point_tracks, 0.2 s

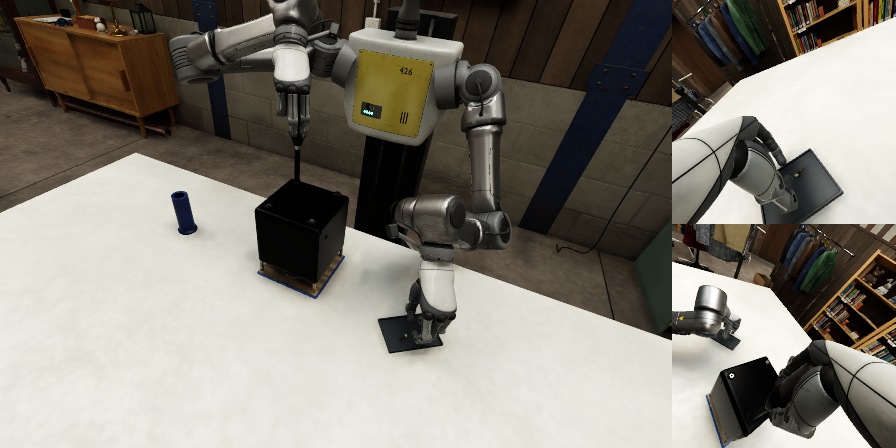R -77 -197 690, -8 78 62, 8 63 -78, 27, tips 15 27 134, 26 70 135, 7 70 135, -12 47 60. L 153 208 674, -21 78 59, -13 -62 77, 6, tips 17 -35 122, 18 -67 124, 7 -47 80, -11 -44 71. Base. Camera 599, 7 -78 -62
0: (298.1, 62.9, 0.615)
1: (297.2, 121.7, 0.708)
2: (297.0, 131.0, 0.672)
3: (0.015, 0.027, 0.134)
4: (0.026, 0.070, 0.135)
5: (0.007, 0.070, 0.135)
6: (-0.012, 0.047, 0.060)
10: (435.2, 287.2, 0.603)
11: (410.1, 322.0, 0.684)
12: (414.1, 333.3, 0.664)
13: (0.017, -0.035, 0.122)
14: (0.018, -0.067, 0.124)
15: (0.007, -0.047, 0.080)
16: (-0.011, -0.044, 0.071)
base: (0.000, 0.000, 0.000)

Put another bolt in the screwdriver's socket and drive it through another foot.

0: (298.0, 65.1, 0.618)
1: (297.1, 124.7, 0.705)
2: (297.0, 131.2, 0.680)
3: (0.019, 0.057, 0.124)
4: (0.024, 0.056, 0.131)
5: (0.006, 0.057, 0.130)
10: (435.0, 287.4, 0.603)
11: (410.0, 322.1, 0.684)
12: (414.0, 333.4, 0.664)
16: (-0.011, -0.043, 0.071)
